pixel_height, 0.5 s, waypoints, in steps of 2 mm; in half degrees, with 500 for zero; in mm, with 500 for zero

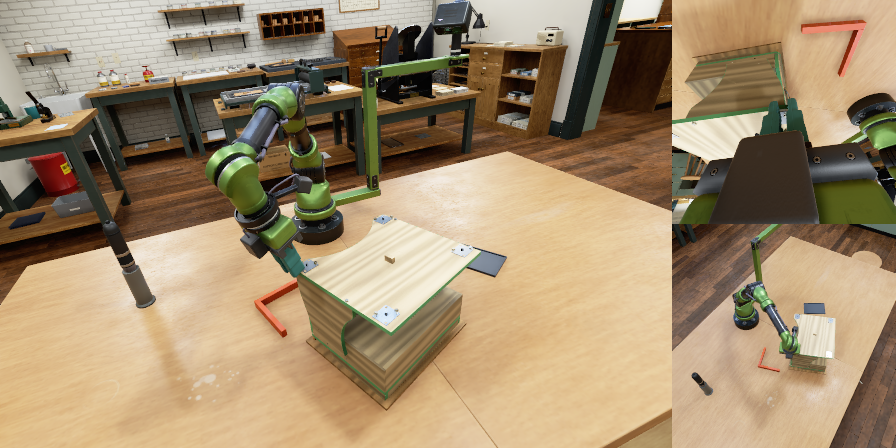R -113 380 516, 22 95 23, -71 0 70, 12. Camera 1350, -4 50 86, 100 9 0

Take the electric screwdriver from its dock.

R282257492497502503540
